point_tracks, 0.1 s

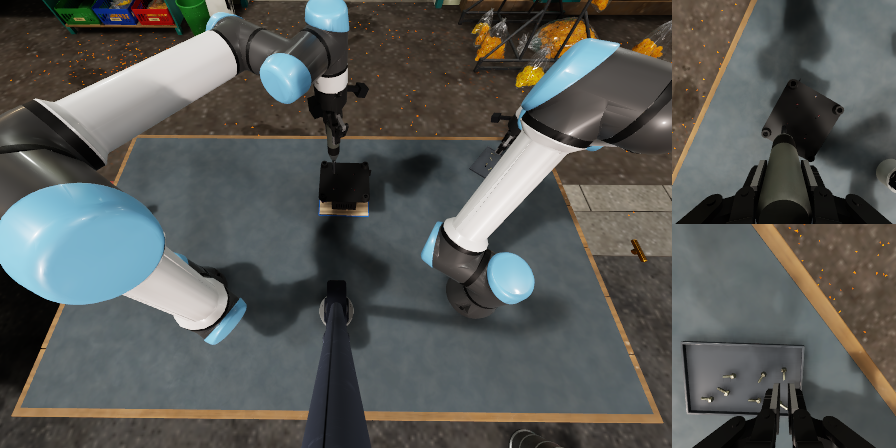R 638 -294 1014, 0 43 90, 63 -70 33, 8. L -9 -250 716, 2 41 91, 46 80 -38, 36. Camera 842, 0 -43 -90
0: (520.5, 122.6, 0.906)
1: (499.1, 148.8, 1.009)
2: (502.2, 144.5, 1.019)
10: (329.9, 92.9, 0.606)
11: (336.4, 137.9, 0.705)
12: (327.1, 124.1, 0.726)

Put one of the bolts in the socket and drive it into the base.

0: (520.5, 122.5, 0.906)
1: (499.1, 148.9, 1.009)
2: (502.3, 144.4, 1.019)
10: (329.8, 93.4, 0.607)
11: (335.3, 137.1, 0.708)
12: (327.5, 125.5, 0.725)
